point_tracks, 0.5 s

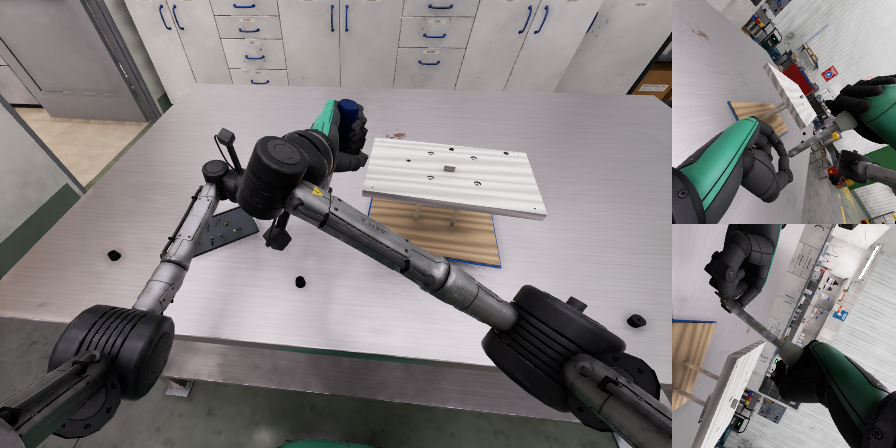R 59 -118 444, 87 -9 49, -42 -66 62, 0, tips 35 64 103, 20 38 68, 6 36 67, -9 33 63, -22 31 60. L -25 -24 518, 64 59 -49, -76 40 -52, 0, tips 18 -40 106, 19 -53 107, 7 -45 63, -10 -43 56, -22 -41 51. Base. Head 6 39. Camera 490, -2 -66 -75
0: (301.4, 143.0, 0.386)
1: (376.7, 149.4, 0.438)
2: (370.2, 143.0, 0.451)
3: (0.035, 0.064, 0.103)
4: (0.020, 0.038, 0.068)
5: (0.006, 0.036, 0.067)
6: (-0.009, 0.033, 0.063)
7: (-0.022, 0.031, 0.060)
10: (284.0, 175.8, 0.577)
11: (316.8, 211.7, 0.513)
12: (325.5, 207.6, 0.524)
13: (0.018, -0.040, 0.106)
14: (0.019, -0.053, 0.107)
15: (0.007, -0.045, 0.063)
16: (-0.010, -0.043, 0.056)
17: (-0.022, -0.041, 0.051)
base: (0.000, 0.000, 0.000)
head: (0.109, 0.678)

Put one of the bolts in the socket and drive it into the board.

0: (307.2, 149.1, 0.380)
1: (372.9, 142.5, 0.448)
2: (364.1, 136.8, 0.458)
3: (0.034, 0.065, 0.102)
4: (0.020, 0.045, 0.058)
5: (0.005, 0.044, 0.060)
6: (-0.011, 0.044, 0.053)
7: (-0.022, 0.040, 0.048)
10: (284.0, 175.7, 0.577)
11: (316.9, 211.7, 0.513)
12: (325.6, 207.5, 0.523)
13: (0.018, -0.044, 0.105)
14: (0.020, -0.049, 0.104)
15: (0.007, -0.046, 0.063)
head: (0.111, 0.678)
